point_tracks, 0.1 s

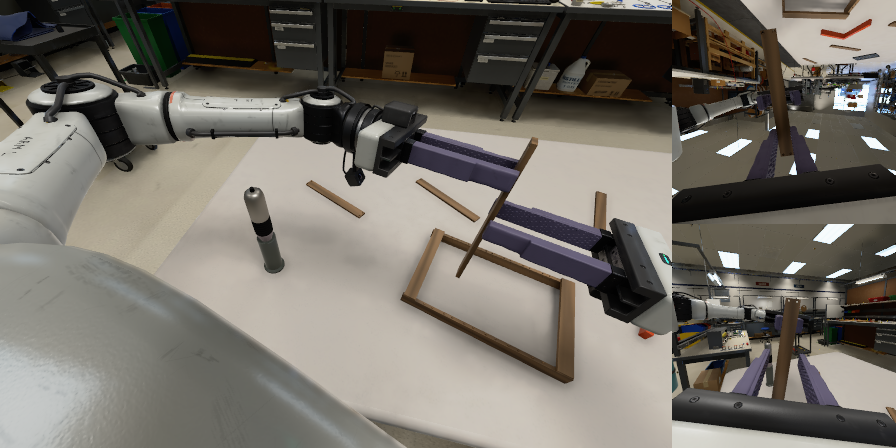R 210 -5 350, -85 -39 36, 52 -50 69, 52. L 197 -59 319, 85 39 -35, 52 -50 69, 24. Base. Head 32 48. Camera 547, 0 -67 -74
0: (610.5, 260.7, 0.307)
1: (494.5, 234.3, 0.325)
2: (500.6, 206.6, 0.375)
10: (406.8, 143.1, 0.361)
11: (504.8, 165.7, 0.334)
12: (501.5, 179.6, 0.304)
base: (0.000, 0.000, 0.000)
head: (0.558, 0.838)

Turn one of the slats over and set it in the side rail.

0: (609.0, 259.9, 0.308)
1: (495.3, 225.2, 0.339)
2: (498.1, 213.0, 0.361)
10: (406.5, 143.1, 0.361)
11: (503.7, 169.1, 0.326)
12: (502.1, 175.6, 0.312)
